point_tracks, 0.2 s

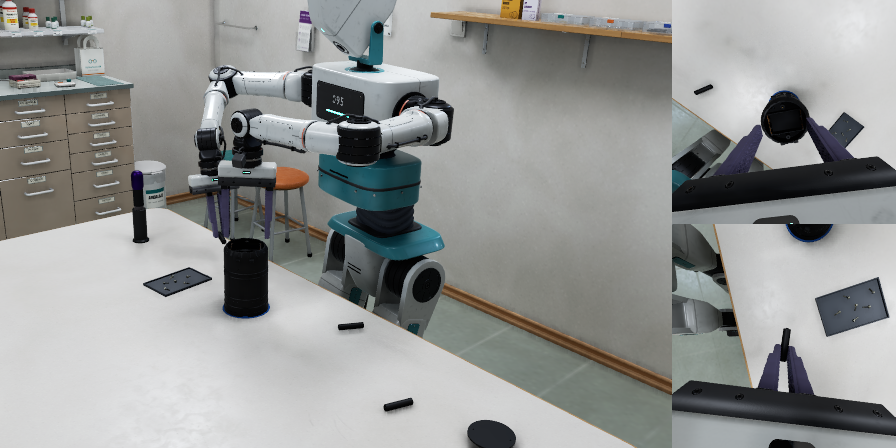R -322 23 1981, 8 97 22, -92 16 -35, 13. L -208 18 1674, -5 94 34, -100 -3 -5, 82. Base. Camera 805, 4 -94 -35
0: (213.6, 188.9, 1.955)
1: (224.7, 230.5, 1.987)
2: (213.1, 232.4, 1.976)
10: (246.5, 181.9, 1.633)
11: (224.4, 230.2, 1.672)
12: (268.1, 231.6, 1.677)
base: (0.000, 0.000, 0.000)

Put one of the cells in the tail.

0: (217.3, 182.8, 1.908)
1: (225.9, 225.9, 1.937)
2: (218.5, 226.7, 1.935)
10: (251.5, 170.9, 1.617)
11: (232.8, 219.4, 1.662)
12: (271.2, 221.5, 1.657)
